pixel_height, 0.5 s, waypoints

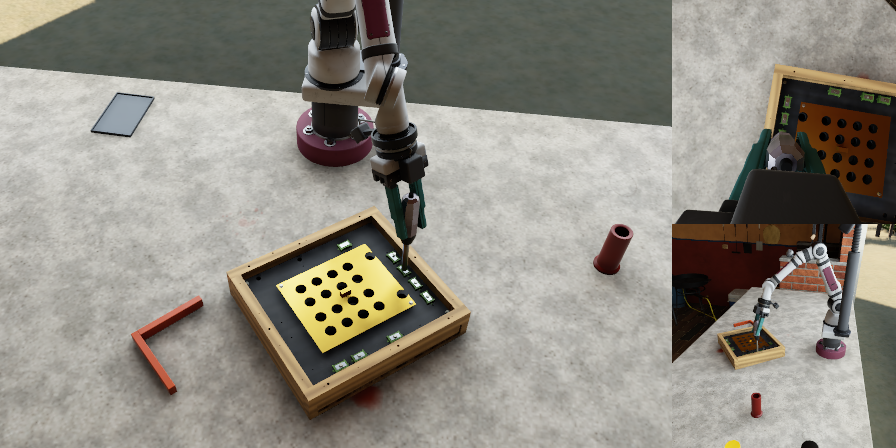R 123 796 734, 21 94 -27, -81 2 -59, 29. Camera 966, 0 73 68, 100 0 0

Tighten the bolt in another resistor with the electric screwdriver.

R410226167500500500471
